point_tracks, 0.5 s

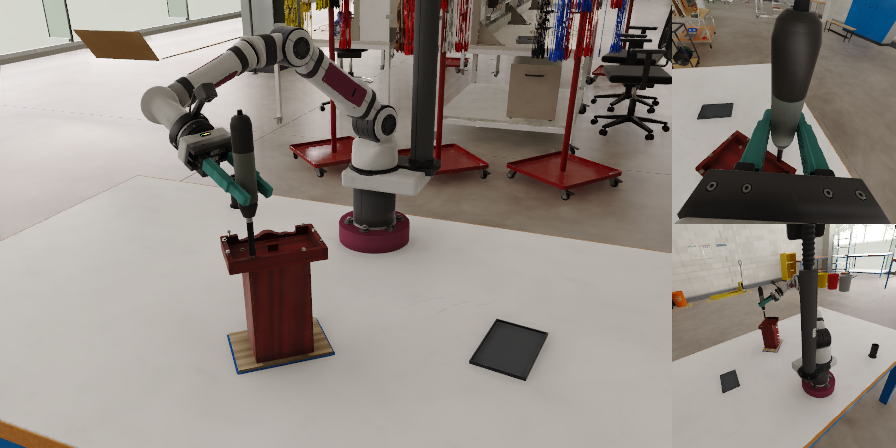R -121 -46 913, 67 61 -42, -69 31 -66, 32. Camera 649, -2 -91 -41
0: (205.5, 146.7, 0.963)
1: (266.3, 187.2, 0.930)
2: (239.4, 196.9, 0.896)

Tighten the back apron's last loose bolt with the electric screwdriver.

0: (205.9, 150.2, 0.965)
1: (258.6, 194.2, 0.922)
2: (248.2, 198.0, 0.909)
